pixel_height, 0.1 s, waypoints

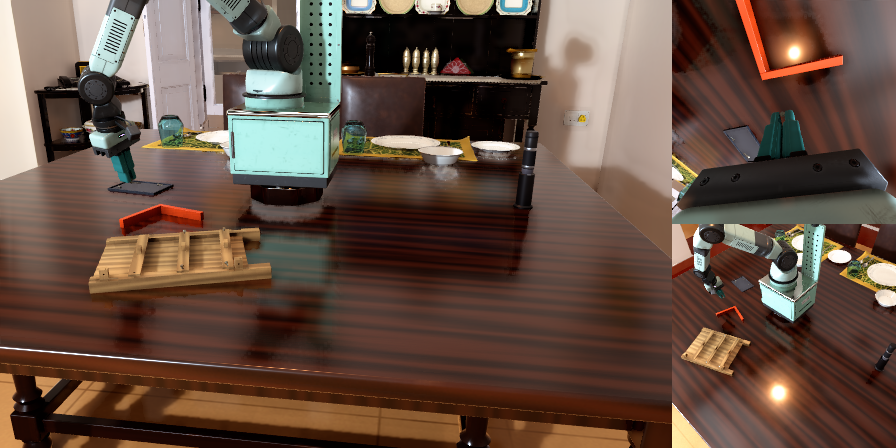R -487 331 1283, 8 96 27, -47 27 -84, 6. Camera 429, 0 33 94, 100 -1 0

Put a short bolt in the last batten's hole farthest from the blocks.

R125186096486484482494
